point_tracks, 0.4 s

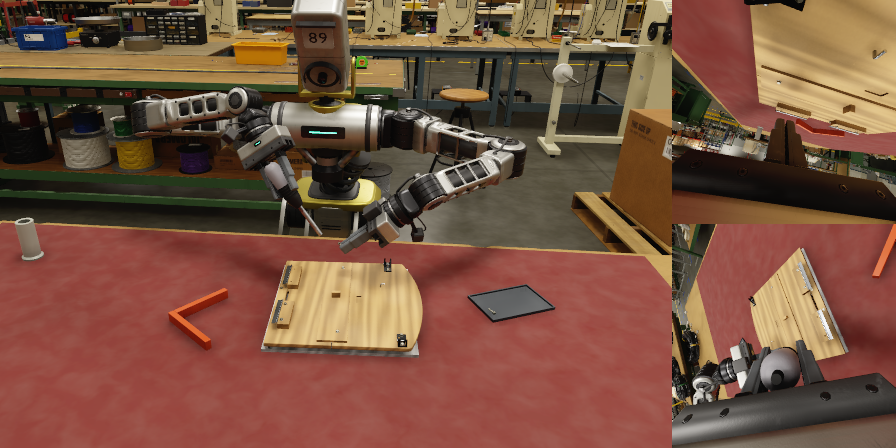R -106 -72 1133, 42 90 -12, -80 43 42, 33. L 23 48 1175, -78 54 31, -2 48 -88, 2. Base. Camera 628, 0 -91 -42
0: (260.4, 137.6, 1.148)
1: (293.5, 182.4, 1.122)
2: (274.2, 194.1, 1.144)
10: (390.8, 214.8, 1.138)
11: (345.5, 247.6, 1.166)
12: (345.6, 242.5, 1.185)
base: (0.000, 0.000, 0.000)

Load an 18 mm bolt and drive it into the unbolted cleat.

0: (260.3, 137.3, 1.148)
1: (291.7, 183.1, 1.124)
2: (275.8, 192.7, 1.142)
10: (378.3, 215.7, 1.146)
11: (331.2, 245.3, 1.172)
12: (332.0, 241.3, 1.190)
